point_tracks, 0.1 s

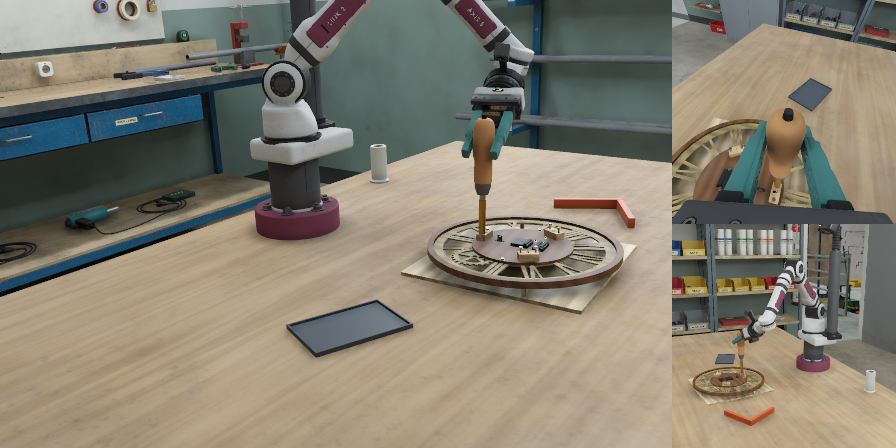R 232 -118 1071, -37 74 -56, -89 -10 44, 34. Camera 428, -6 -95 -31
0: (497.2, 101.4, 1.138)
1: (497.0, 150.2, 1.059)
2: (463.4, 148.4, 1.083)

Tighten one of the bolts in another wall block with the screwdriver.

0: (496.8, 101.7, 1.138)
1: (485.8, 150.3, 1.066)
2: (473.3, 149.6, 1.075)
